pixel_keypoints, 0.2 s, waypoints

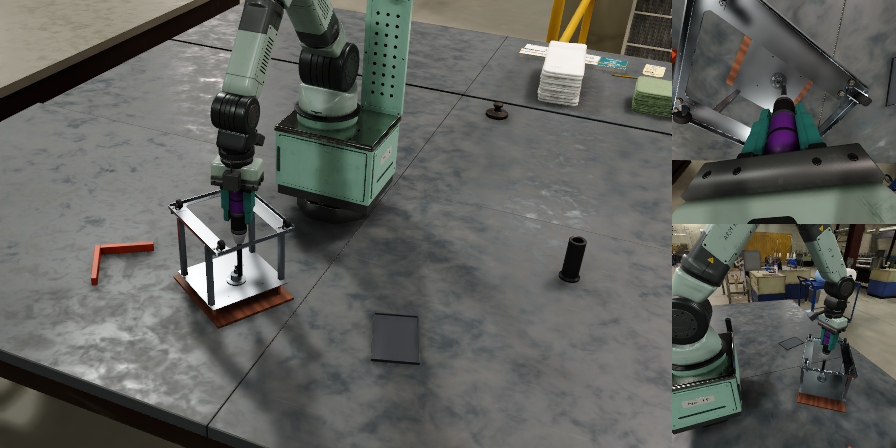R -198 -20 1570, -4 85 53, 98 14 -14, 33. Camera 1026, 4 -85 -53

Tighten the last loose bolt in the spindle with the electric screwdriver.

R396381495393459494402461497
